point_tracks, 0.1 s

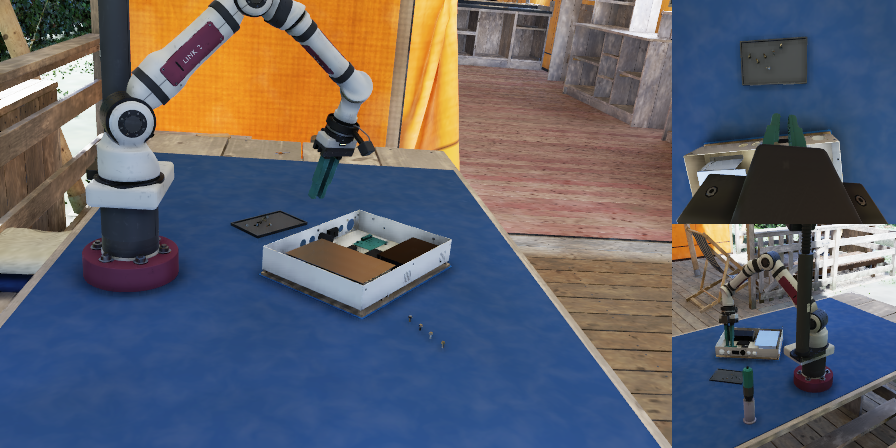R -40 -68 1456, -33 83 45, 76 -6 65, 11. Camera 557, 8 -93 -35
0: (334.8, 141.9, 1.401)
1: (310.8, 191.5, 1.446)
2: (322.1, 191.1, 1.466)

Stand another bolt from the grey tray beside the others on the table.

0: (324.8, 141.0, 1.417)
1: (303.4, 192.2, 1.455)
2: (312.5, 190.3, 1.480)
